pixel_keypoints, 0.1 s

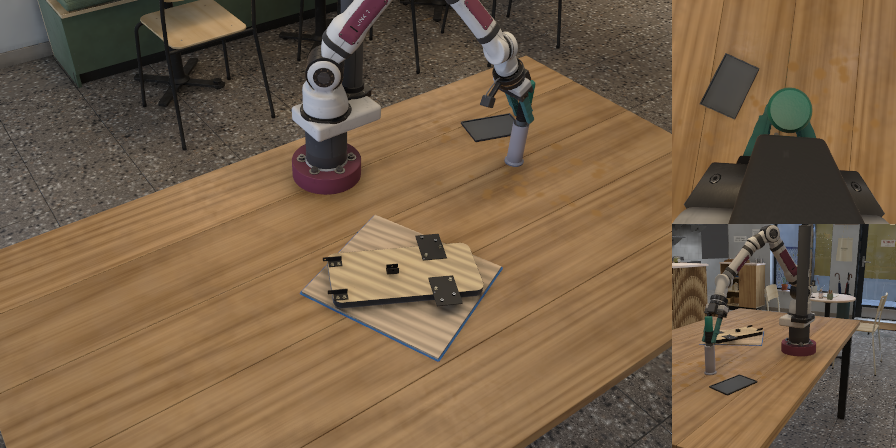R 451 -264 1691, 41 46 79, 59 53 -61, 30. Camera 1045, 0 -76 -65

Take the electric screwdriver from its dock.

R674287497682330492689335503
